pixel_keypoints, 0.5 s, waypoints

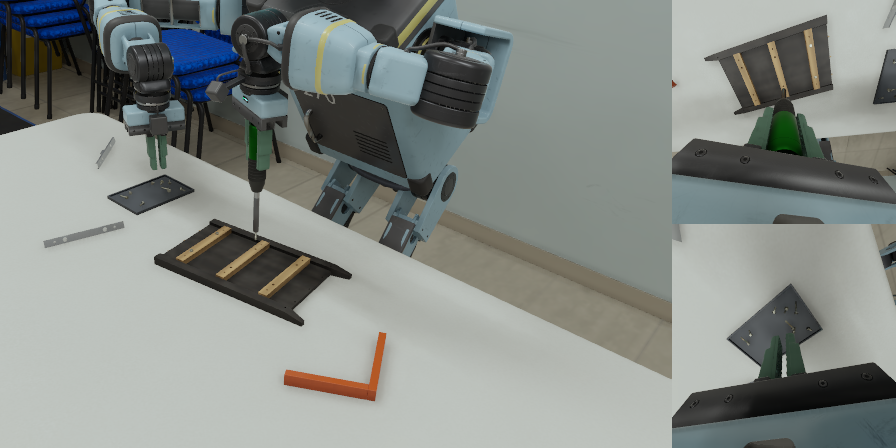R -365 -126 1430, -4 88 48, 90 -18 40, 8. L -132 -112 1175, -8 86 50, -52 -46 72, 31. Base. Camera 1461, 8 -86 -50

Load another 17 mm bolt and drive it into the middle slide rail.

R319341509314422509330420511 L422304503418401494423409512
